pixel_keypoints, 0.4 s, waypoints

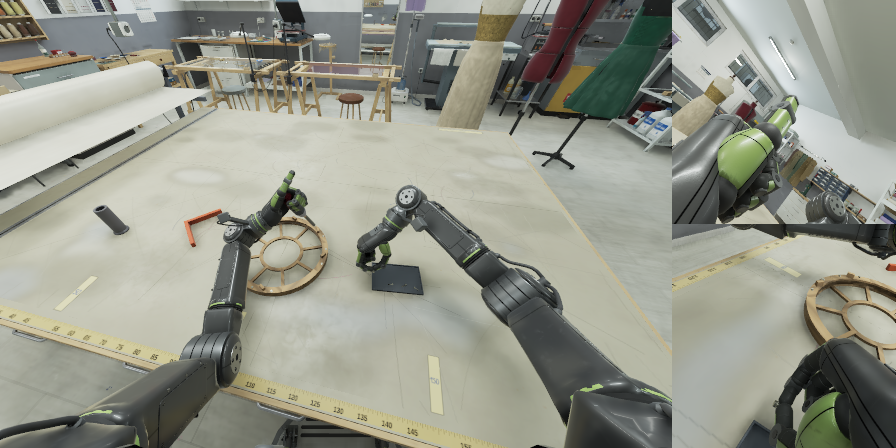R 103 133 629, 6 93 37, -100 8 -3, 0, tips 18 40 106, 19 53 107, 7 45 63, -10 43 56, -22 42 51. L -65 -62 575, 96 4 -26, -12 95 -29, 0, tips 65 -95 79, 23 -33 64, 5 -30 64, -11 -30 65, -29 -45 76. Base. Head 0 45. Camera 1364, 0 -70 -71

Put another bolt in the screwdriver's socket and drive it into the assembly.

R538502512537565476529563485t501506497i501494497m500500500r500500500l501500501 L441433400482435359486425370t499499500i500496498m500496494r500497495l500500498 B499500500 E502500
